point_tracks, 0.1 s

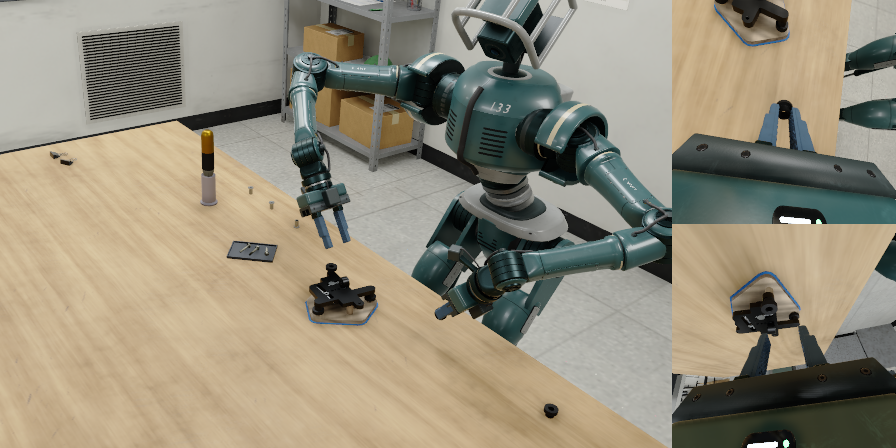R 2 37 1664, 32 95 -2, 78 -25 57, 40. L 225 179 1509, -42 44 79, 78 -26 57, 16. Base. Camera 948, 6 -88 -48
0: (318.9, 189.1, 1.667)
1: (325.3, 242.8, 1.647)
2: (346.1, 235.8, 1.681)
10: (478.6, 288.1, 1.414)
11: (450.8, 307.2, 1.519)
12: (438.7, 312.8, 1.499)
base: (0.000, 0.000, 0.000)

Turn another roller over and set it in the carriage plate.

0: (316.0, 189.6, 1.685)
1: (327.1, 240.2, 1.649)
2: (347.5, 233.3, 1.683)
10: (466.8, 283.3, 1.430)
11: (434.5, 294.0, 1.536)
12: (424.6, 298.3, 1.519)
